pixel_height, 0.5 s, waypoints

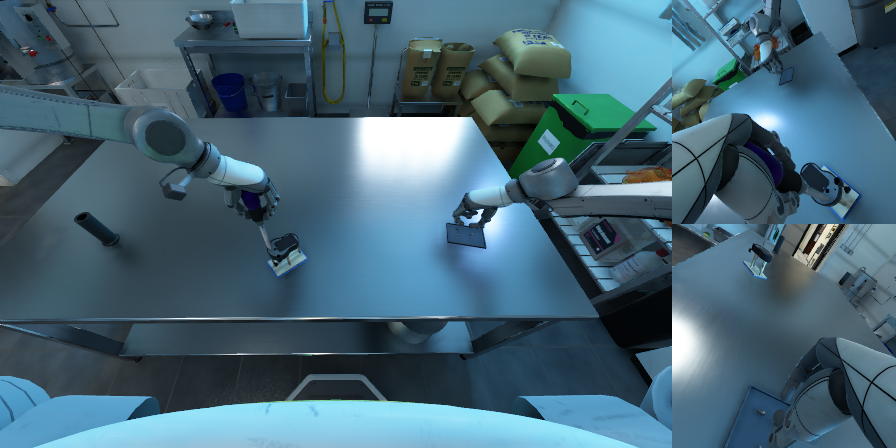R 395 602 461, -4 100 -4, -94 -2 33, 4, tips 17 36 122, 19 65 124, 7 47 80, -11 43 71. L -182 431 364, -9 100 0, -94 -8 -34, 20, tips 16 -34 132, 27 -71 134, 7 -69 133, -12 -46 60. Base. Head 0 52. Camera 653, 0 79 61, 100 0 0

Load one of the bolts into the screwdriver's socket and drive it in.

R465224052500500500499t501500501i500500500m500500500r500500500 L255213219500500500485t491471488i497514495m500511495r500500500 B500500500
